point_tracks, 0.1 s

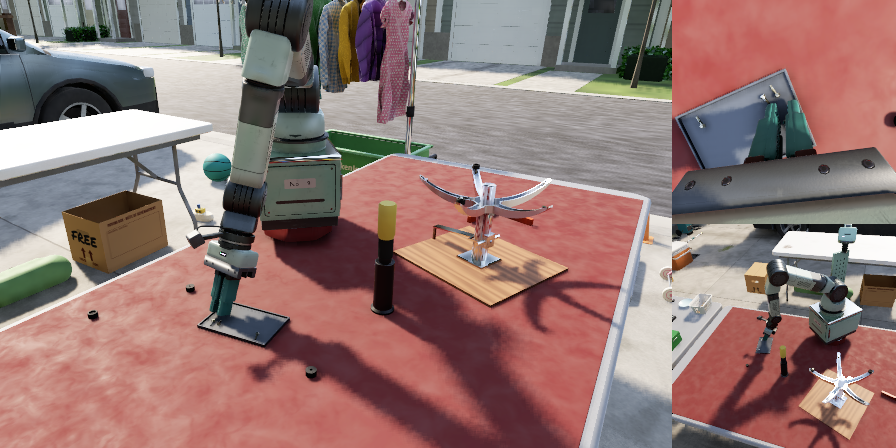R -225 162 942, -23 97 9, -81 -24 54, 11. Camera 548, 1 -92 -40
0: (233.0, 246.8, 0.932)
1: (225.4, 308.8, 0.934)
2: (214.6, 303.5, 0.951)

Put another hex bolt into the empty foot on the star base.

0: (233.2, 248.6, 0.933)
1: (225.5, 310.5, 0.935)
2: (214.8, 305.2, 0.952)
